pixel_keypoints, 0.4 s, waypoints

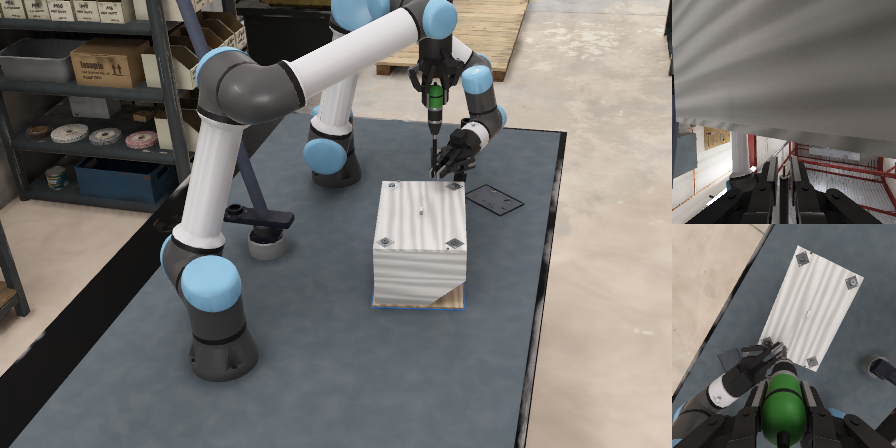R 230 -298 1836, 6 85 52, -96 20 -21, 35. L 256 -132 1959, -59 54 -60, 80 28 -54, 13. Camera 1143, -6 -85 -53

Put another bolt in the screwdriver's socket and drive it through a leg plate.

R598221494606294494588298495 L633370507615410511605411514
